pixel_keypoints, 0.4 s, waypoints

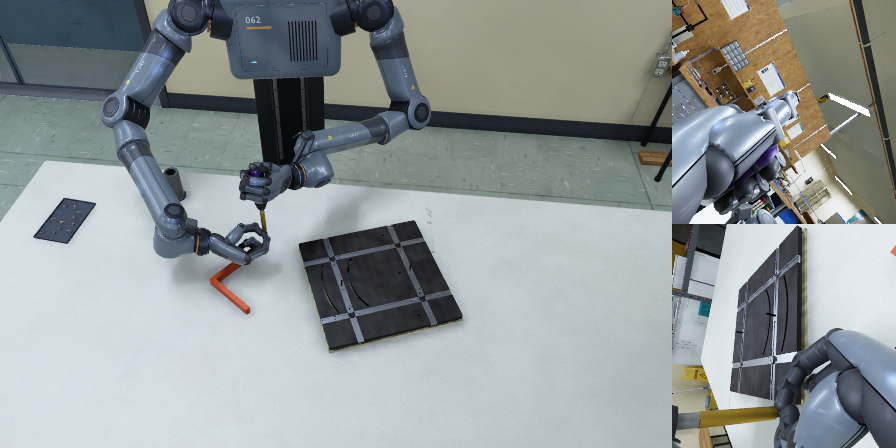R -166 20 1351, 77 -51 39, 55 83 0, 0, tips 15 42 107, 24 49 109, 6 45 63, -14 43 56. L -223 -110 1224, -97 -16 -19, -6 -59 81, 0, tips 68 -95 79, 25 -47 84, 6 -38 75, -13 -39 73. Base. Camera 1087, 0 -69 -73

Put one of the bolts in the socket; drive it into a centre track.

R388551500428506500432516500t503505498i500494496m500500500r500500501 L450436501396418501395426501t499499500i500500498m500499496r500500497 B500500500
